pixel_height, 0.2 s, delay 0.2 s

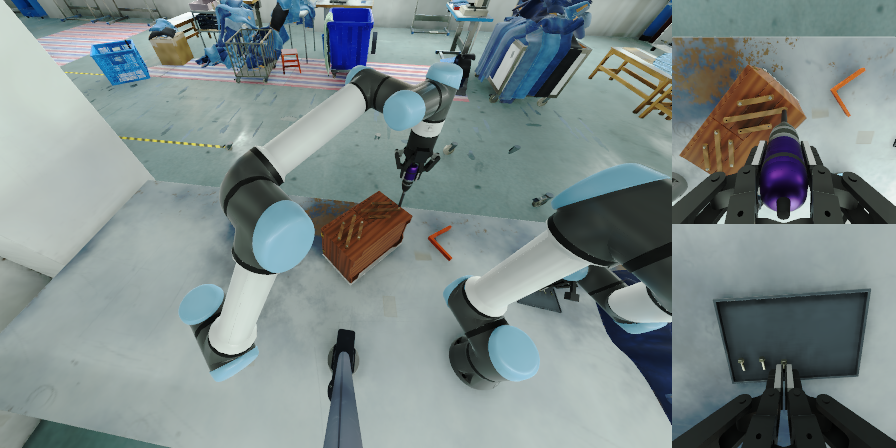R 788 819 327, -1 100 1, -95 -1 31, 2. L 242 480 568, -1 100 0, 99 1 -14, 35. Camera 856, 0 80 60, 100 0 0

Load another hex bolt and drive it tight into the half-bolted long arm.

R546283051500500500498 L410172377500500500490
